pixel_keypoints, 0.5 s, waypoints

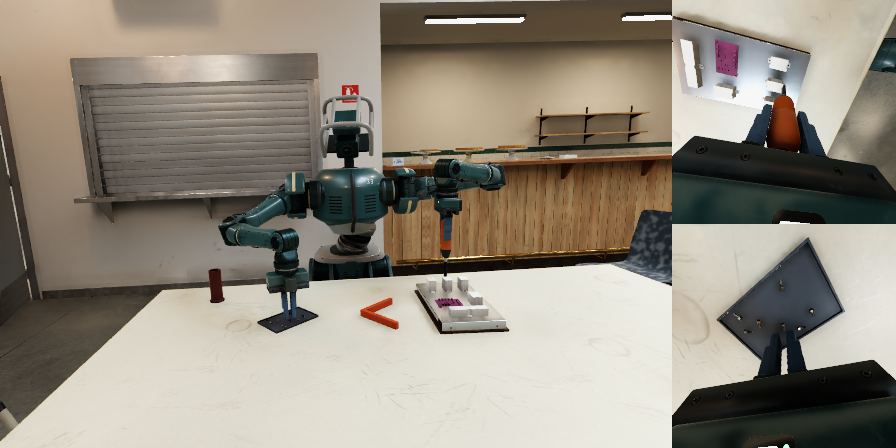R -130 250 1090, 4 98 18, 94 -10 32, 9. L 346 35 1229, 3 98 19, -1 -19 98, 34. Base. Camera 467, -4 -98 -18

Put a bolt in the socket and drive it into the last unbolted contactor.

R450570500447633499459630501 L608459502605514488607516515 B500500500
